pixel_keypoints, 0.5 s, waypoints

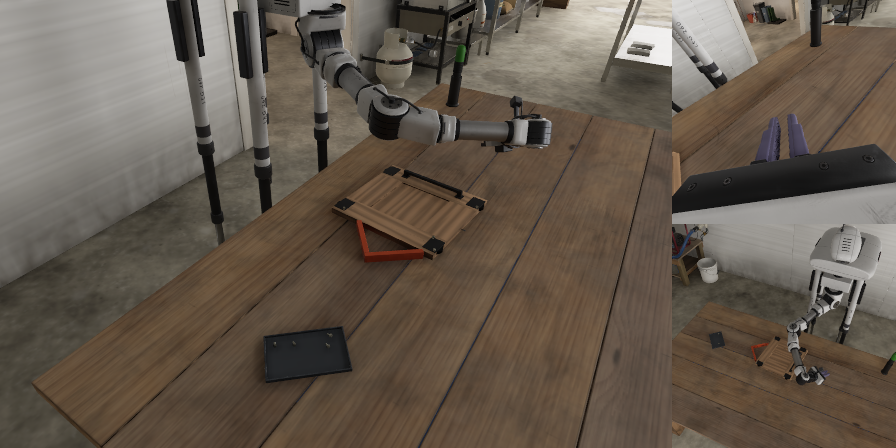R 423 -255 1320, -29 -16 94, 95 -19 26, 12. Base. Camera 672, 0 -80 -60

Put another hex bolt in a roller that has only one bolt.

R671366500 B500425498
